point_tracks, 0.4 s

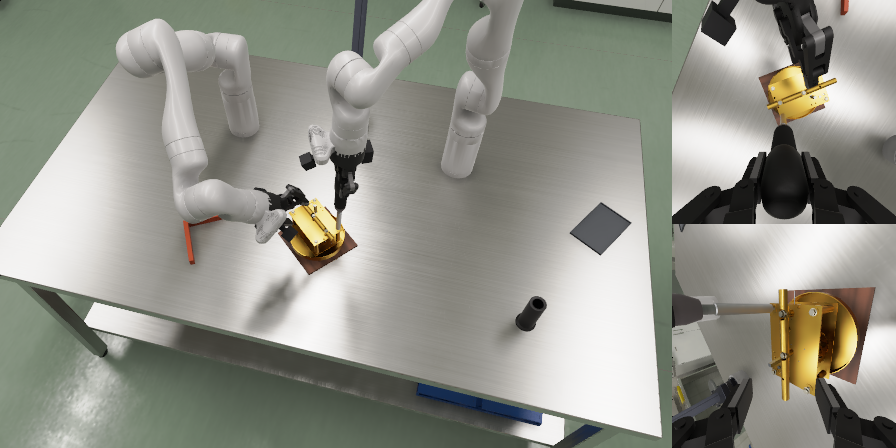R -101 -30 1316, 51 4 86, -62 72 33, 60. L 15 -91 1201, -6 51 86, -23 -84 48, 34. Camera 1235, -1 -56 -83
0: (262.4, 207.3, 1.212)
1: (303.1, 198.6, 1.302)
2: (283.5, 222.6, 1.329)
10: (345.9, 147.8, 1.097)
11: (338.9, 172.2, 1.214)
12: (344.7, 191.8, 1.187)

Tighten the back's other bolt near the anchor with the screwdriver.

0: (262.4, 207.3, 1.212)
1: (303.1, 198.6, 1.303)
2: (283.5, 222.6, 1.329)
10: (345.3, 145.9, 1.099)
11: (334.5, 174.8, 1.208)
12: (348.1, 187.1, 1.193)
